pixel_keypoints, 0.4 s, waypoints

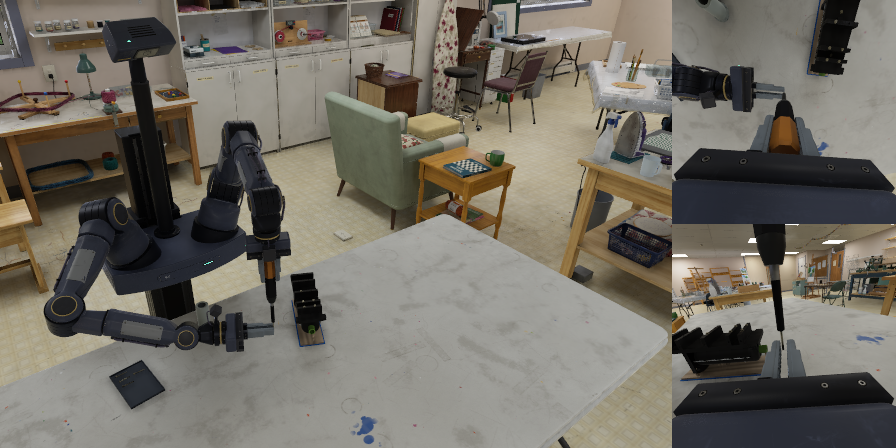R -187 297 1404, 98 -3 20, 19 49 -85, 8. L -174 138 1316, -1 87 50, 98 -10 19, 28. Base. Camera 1081, 1 -87 -50

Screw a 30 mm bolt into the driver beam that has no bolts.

R373659492416655502417663495 L443492526449548525443552524
